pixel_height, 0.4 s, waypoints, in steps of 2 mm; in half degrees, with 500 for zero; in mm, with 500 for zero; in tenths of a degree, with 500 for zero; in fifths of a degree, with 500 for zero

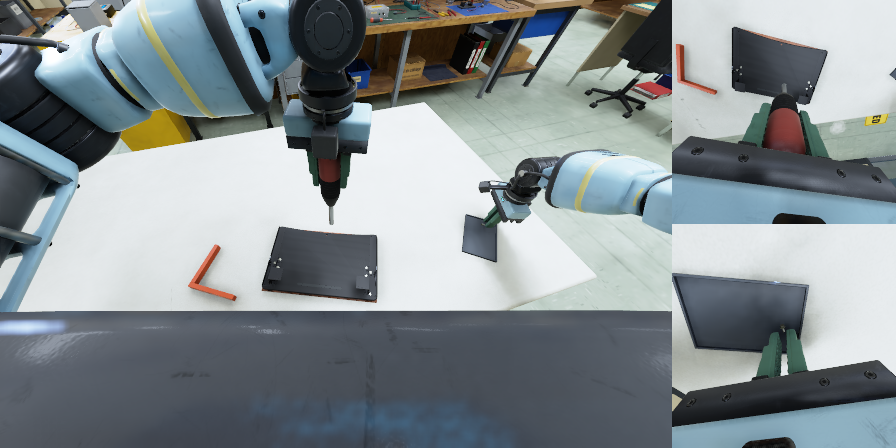R 483 580 399, 0 100 0, 7 0 100, 9. L -10 277 280, 0 100 -2, 99 0 -12, 36. Base. Head 0 56. Camera 1365, 0 83 56, 100 0 0

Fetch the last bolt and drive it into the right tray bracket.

R487222389500495500501 L329177545500500500464 B500500500
